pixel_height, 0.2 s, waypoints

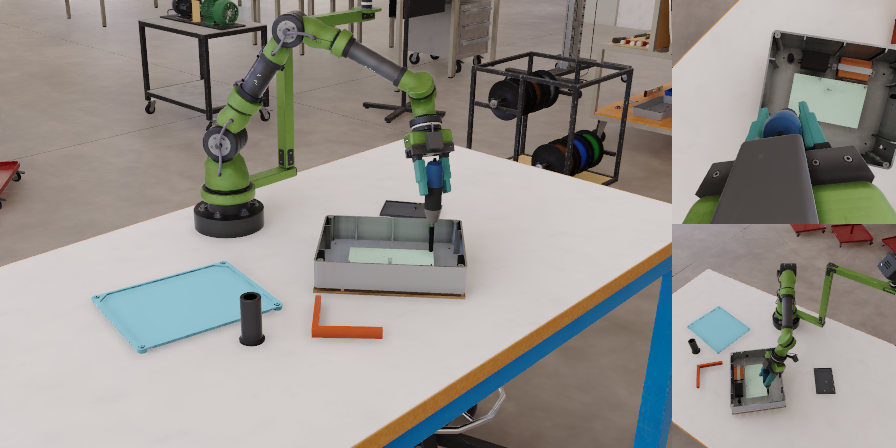R 213 628 1684, 13 88 -46, -96 0 -26, 41. Camera 803, 0 39 92, 100 0 0

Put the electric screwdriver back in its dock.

R434188173501500501490
